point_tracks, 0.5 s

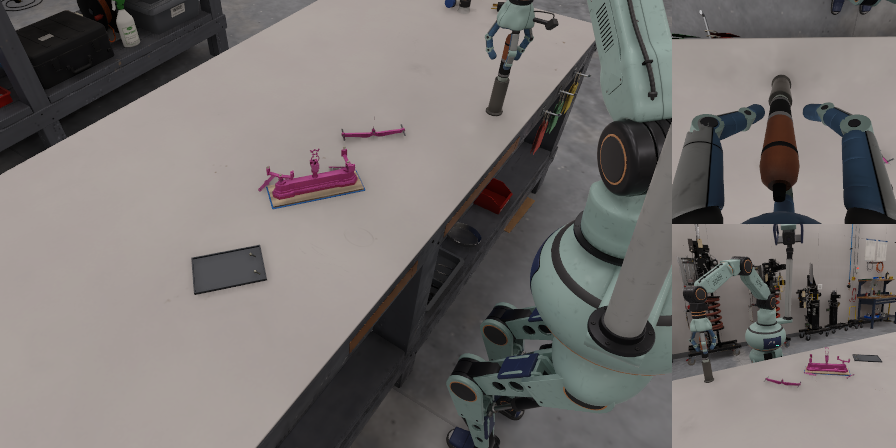R 448 -438 1332, 1 69 72, -92 28 -26, 51, tips 0 -34 146, 29 16 147, -29 17 147. Base. Camera 836, -1 -69 -73
0: (516.4, 11.6, 1.245)
1: (516.0, 54.2, 1.341)
2: (493.6, 59.4, 1.323)
3: (0.000, -0.034, 0.146)
4: (0.029, 0.016, 0.147)
5: (-0.029, 0.017, 0.147)
base: (0.000, 0.000, 0.000)

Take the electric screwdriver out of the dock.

0: (515.0, 16.7, 1.253)
1: (514.8, 58.6, 1.349)
2: (492.3, 63.9, 1.331)
4: (0.029, 0.017, 0.146)
5: (-0.029, 0.017, 0.146)
